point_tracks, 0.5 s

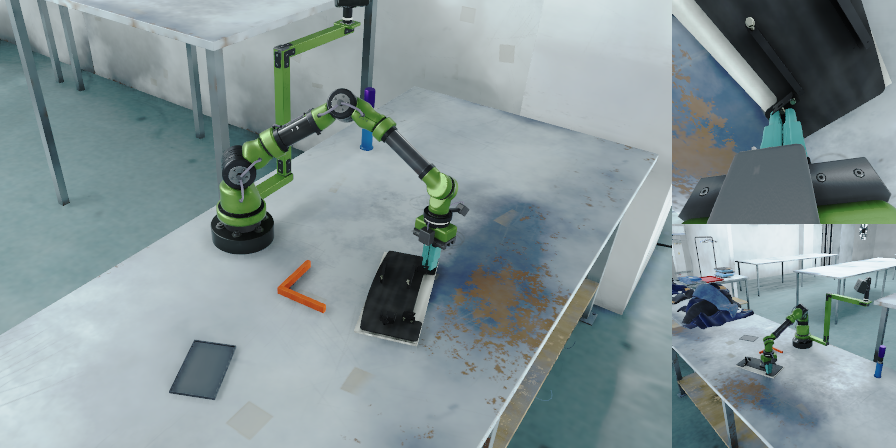R 238 98 1589, -6 85 53, -72 -40 56, 6. Camera 1005, 3 -82 -56
0: (435.5, 221.6, 1.526)
1: (433.0, 264.0, 1.582)
2: (424.7, 259.5, 1.596)

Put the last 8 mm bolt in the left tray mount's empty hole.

0: (434.6, 221.6, 1.526)
1: (431.1, 263.5, 1.584)
2: (424.8, 260.1, 1.595)
